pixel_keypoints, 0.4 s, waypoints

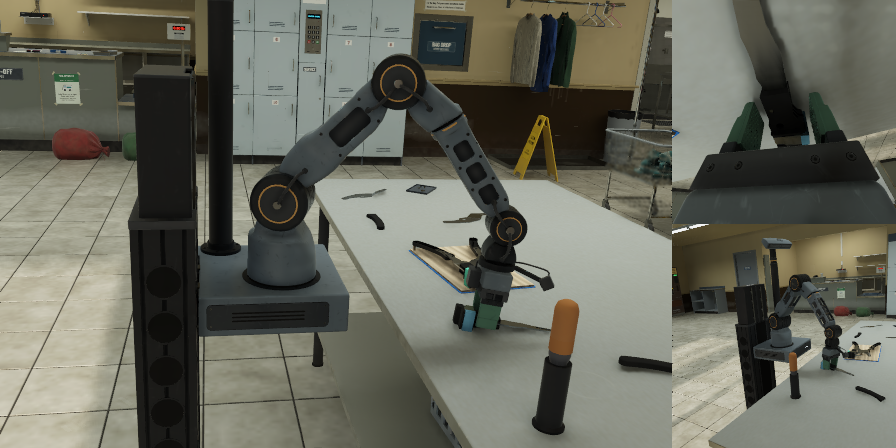R 293 181 1315, -16 95 25, -8 24 -97, 58. Base. Camera 567, 5 -96 -29

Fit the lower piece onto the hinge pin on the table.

R659551500644630486648641515
